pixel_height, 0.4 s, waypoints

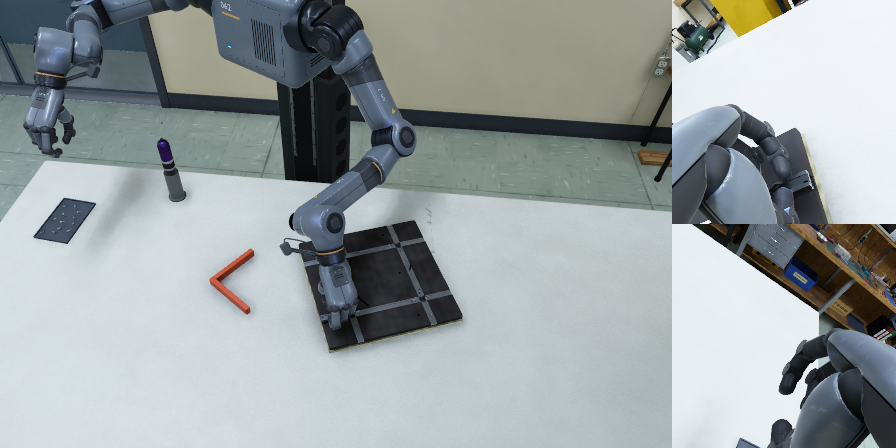R -620 813 1003, 0 100 0, -30 0 -95, 12, tips 17 27 107, 26 66 109, 6 44 74, -13 40 67. L -11 1057 714, -7 100 -1, -42 -2 91, 0, tips 17 -34 108, 25 -58 109, 6 -44 69, -13 -41 61. Base. Camera 1087, 0 73 69, 100 0 0

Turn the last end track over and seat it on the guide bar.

R061148274500500500501t500500500i500500500m500500499r500500499 L331318020500500500499t500498499i500503498m500500500r500501501 B500500500
